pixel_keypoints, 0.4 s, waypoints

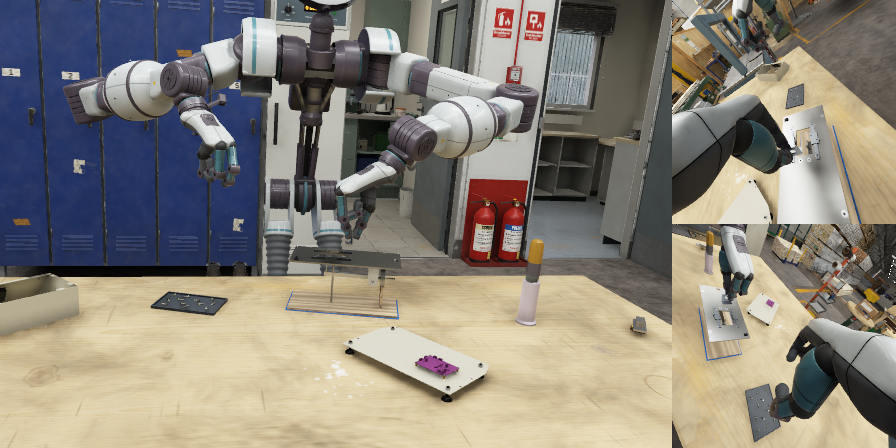R -271 -88 1363, -6 97 24, 65 22 -73, 28, tips 24 25 133, 25 91 135, 8 54 93. L 37 17 1379, -8 97 22, 96 1 29, 0, tips 23 -48 153, 26 -65 155, 8 -56 79. Base. Camera 532, 6 -97 -24

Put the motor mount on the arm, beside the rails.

R381363500374438502387445498t500499500i500499500m500500500 L524448506521524506513523507t501491497i500507498m500500500
